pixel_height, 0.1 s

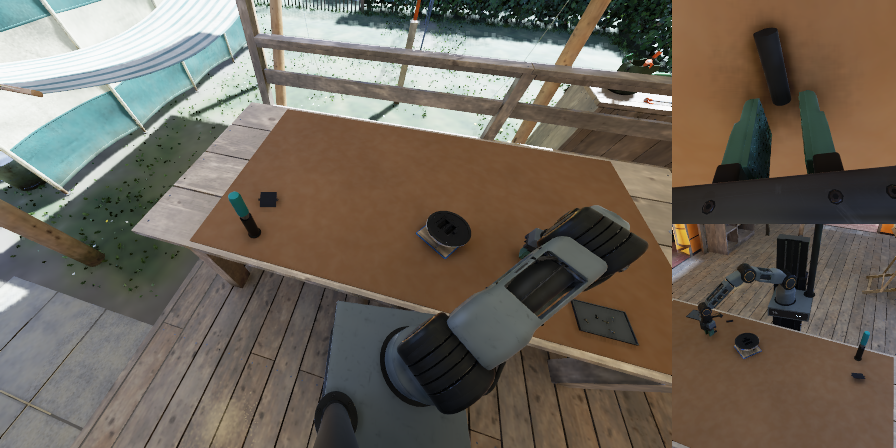R 664 706 347, -1 100 0, -86 -1 52, 25. Base. Head 8 56. Camera 736, 0 83 56, 100 0 0

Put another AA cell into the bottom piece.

R526255022500500499500
